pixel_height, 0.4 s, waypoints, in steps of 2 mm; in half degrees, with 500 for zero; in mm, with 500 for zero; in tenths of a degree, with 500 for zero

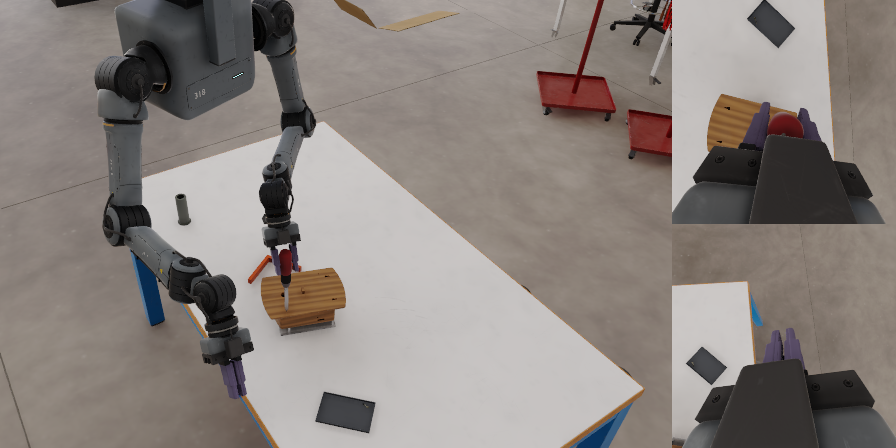R -176 1125 800, 23 77 -59, -80 -19 -57, 8. L -104 1232 1279, 17 87 -47, -95 1 -32, 39. Base. Camera 2277, 2 64 77, 100 -3 0

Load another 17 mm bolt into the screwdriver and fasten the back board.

R236390576501501500501 L286269519499501500461 B500500500
